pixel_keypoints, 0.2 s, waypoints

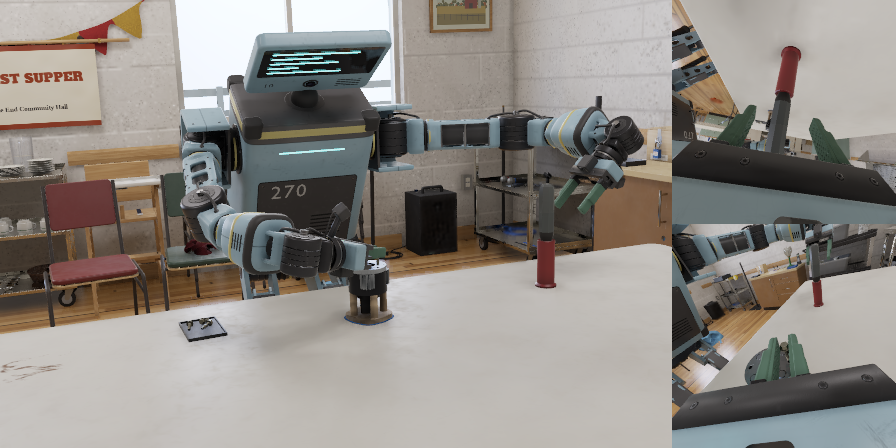R 80 55 1420, 69 0 73, 72 14 -68, 13. L 540 -44 1621, -62 78 -10, 36 17 -92, 75. Base. Camera 1247, -5 -98 -20

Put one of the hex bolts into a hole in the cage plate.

R498544500535539497543542504 B500500500
